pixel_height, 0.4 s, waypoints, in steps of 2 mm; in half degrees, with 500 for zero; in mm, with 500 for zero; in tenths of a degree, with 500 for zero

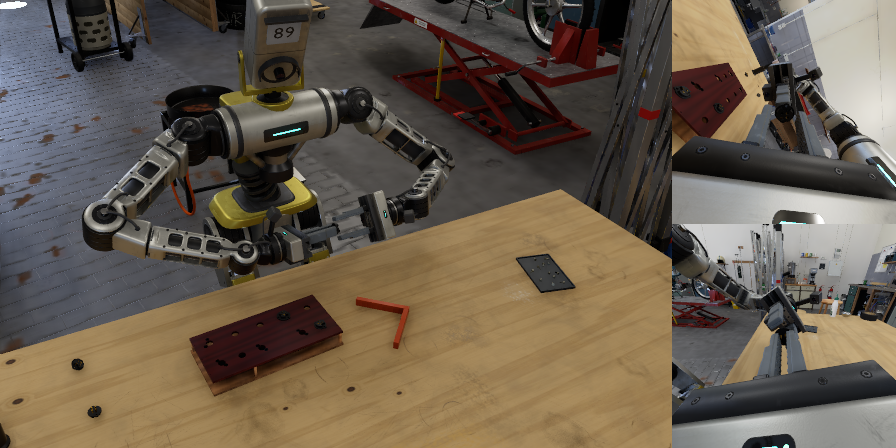R -12 802 1194, 87 0 49, 48 -26 -84, 9. L 15 802 1209, -87 -1 -50, -28 -81 51, 34. Base. Camera 1794, 0 55 84, 100 0 0

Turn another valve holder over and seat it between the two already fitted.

R328230496500500499497 L340226496500500500481 B500500500
